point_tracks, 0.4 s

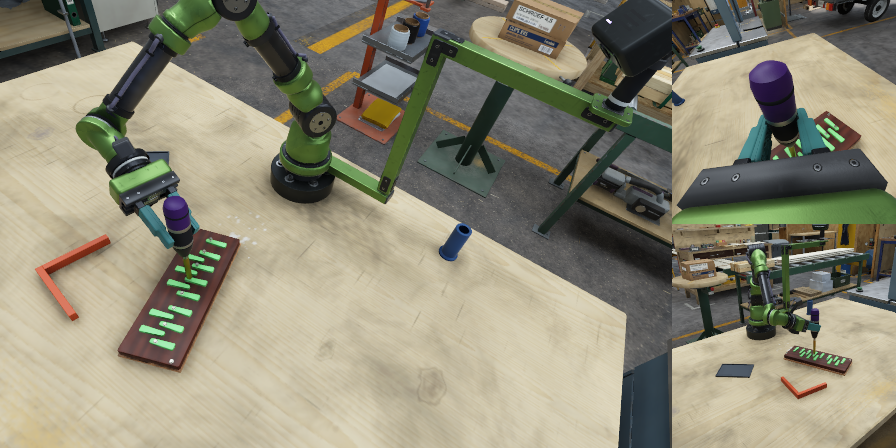R -263 14 634, 61 79 -1, -65 49 -58, 37. Camera 1460, 18 -64 -74
0: (135.9, 174.9, 0.636)
1: (193.6, 223.3, 0.651)
2: (163.3, 240.3, 0.618)

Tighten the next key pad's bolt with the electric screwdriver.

0: (136.3, 176.2, 0.638)
1: (184.3, 229.6, 0.643)
2: (173.7, 235.6, 0.631)
